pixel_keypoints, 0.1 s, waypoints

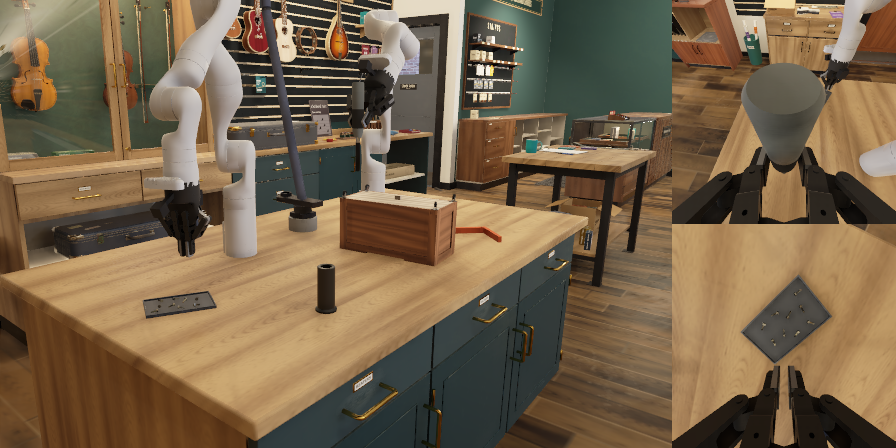R -335 48 1182, 0 97 25, -94 -8 32, 9. L 61 -267 1329, -40 79 -47, -85 -13 51, 30. Camera 464, 1 -97 -24

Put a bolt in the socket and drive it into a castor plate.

R348462504358541502345538504 L540293500519340494527340506
